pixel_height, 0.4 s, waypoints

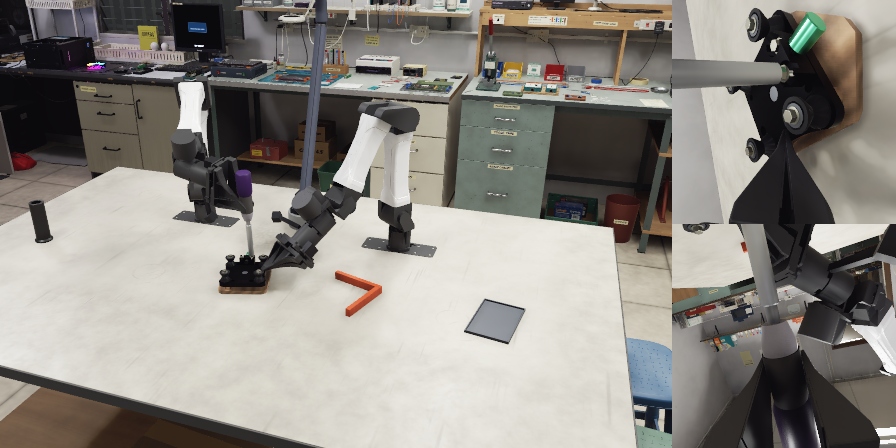R -220 588 1395, 89 18 -43, 45 -8 89, 31. L -178 736 1365, -68 60 -43, 50 80 32, 0. Camera 777, 0 41 91, 100 1 0

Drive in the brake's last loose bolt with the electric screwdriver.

R245205190500500500490 L264266042500500500500
